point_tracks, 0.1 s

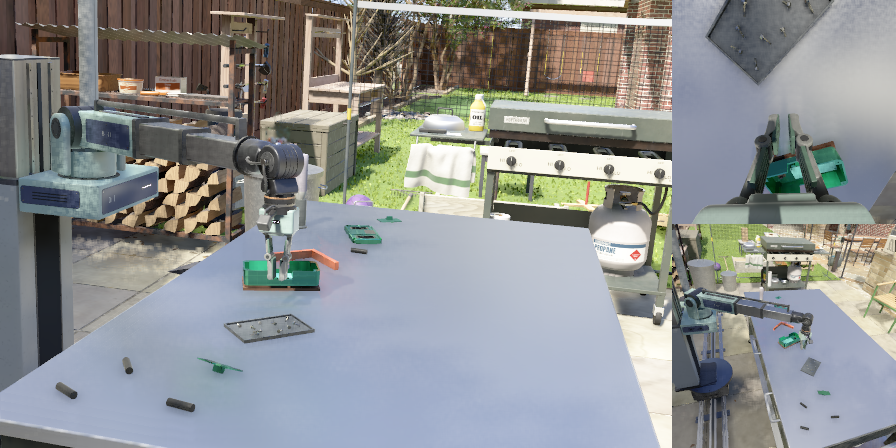R -120 99 1651, -4 98 19, -98 -8 19, 11. Base. Camera 555, 5 -97 -23
0: (278.4, 213.5, 1.628)
1: (283.9, 271.8, 1.648)
2: (269.3, 270.4, 1.654)
base: (0.000, 0.000, 0.000)

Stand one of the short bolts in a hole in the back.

0: (265.4, 222.7, 1.574)
1: (272.0, 281.9, 1.600)
2: (256.3, 281.5, 1.598)
